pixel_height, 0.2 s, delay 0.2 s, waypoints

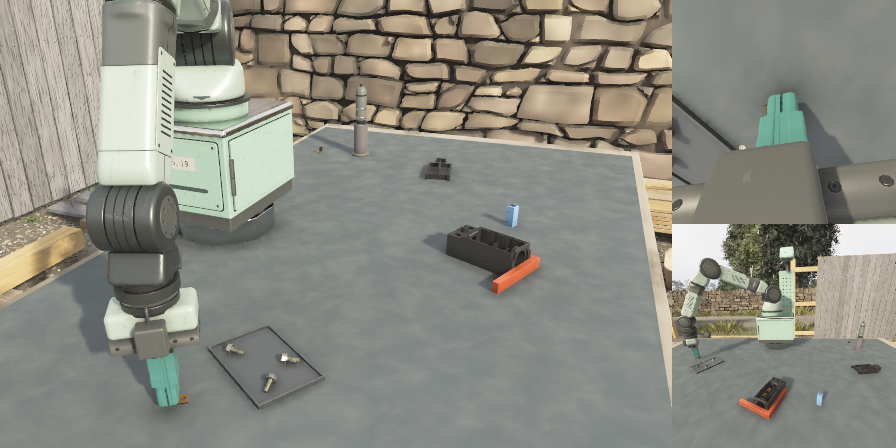R -203 452 550, 3 100 0, -98 3 -19, 0. Camera 476, 0 40 92, 100 1 0

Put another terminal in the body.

R166385031500500500499
